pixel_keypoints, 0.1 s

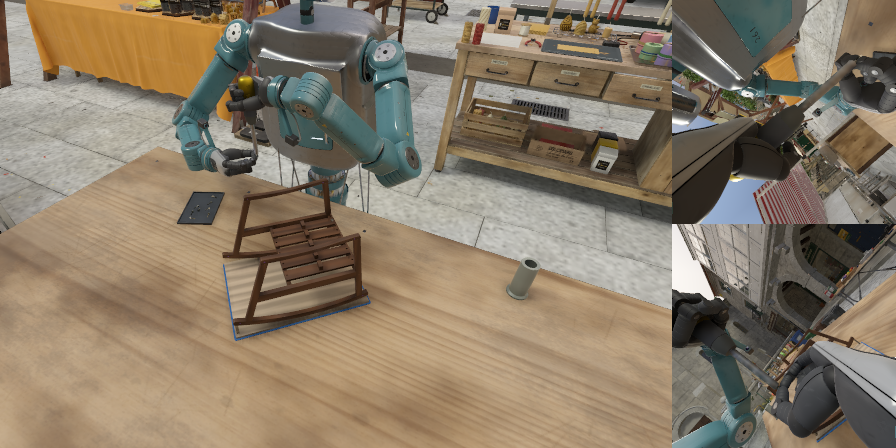R -187 -163 920, 99 -15 -7, 4 62 -79, 0, tips 18 41 106, 19 53 107, 7 45 65. L -252 -272 811, -99 14 -5, 12 61 -78, 0, tips 36 -63 103, 20 -36 71, 6 -35 70. Base. Camera 678, 1 -76 -65

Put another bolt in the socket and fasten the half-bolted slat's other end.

R377412497424397500423402500t500503499i501497498m500500500 L438300500383314500384309500t499498499i502489486m500488488
